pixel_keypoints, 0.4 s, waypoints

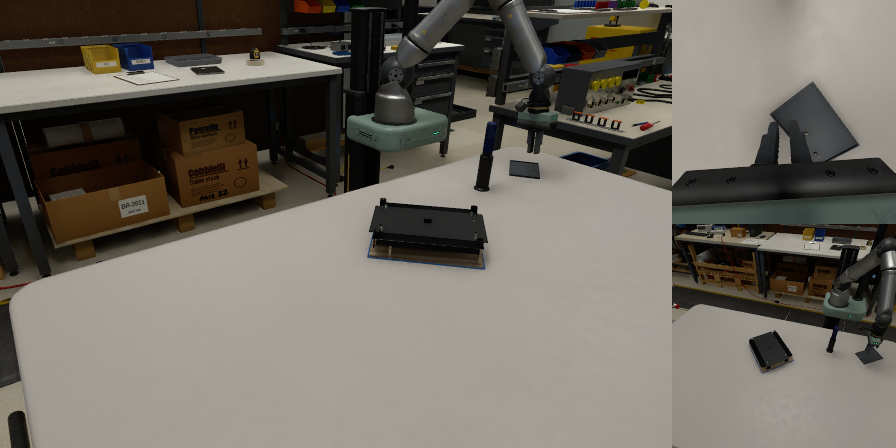R 638 -240 1533, 3 93 36, -60 -27 75, 12. Base. Camera 576, 1 -89 -46

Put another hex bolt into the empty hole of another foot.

R702331547704384555694384546 B500500500
